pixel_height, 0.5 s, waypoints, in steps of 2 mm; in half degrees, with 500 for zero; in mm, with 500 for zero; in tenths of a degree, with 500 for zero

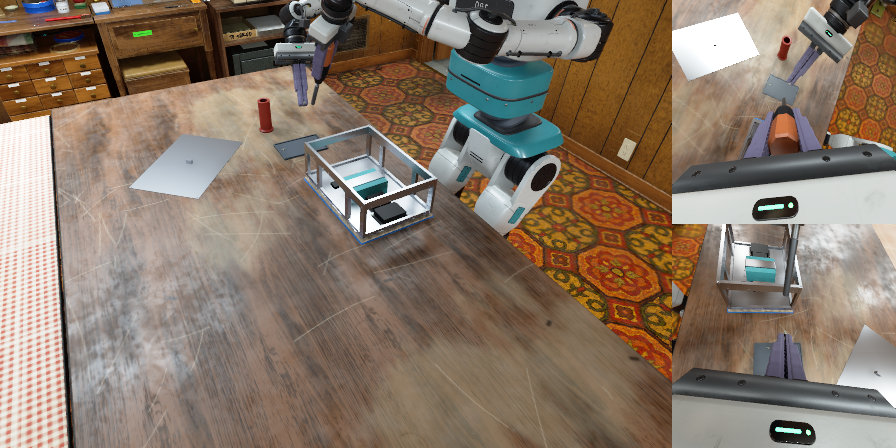R -97 606 1268, 12 75 -65, -95 -9 -28, 2. L -36 456 1141, -20 89 41, 54 -24 80, 34. Base. Camera 1522, 0 65 76, 100 0 0

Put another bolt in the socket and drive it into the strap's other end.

R302099460497499501498 L316061535508500504490 B500500500
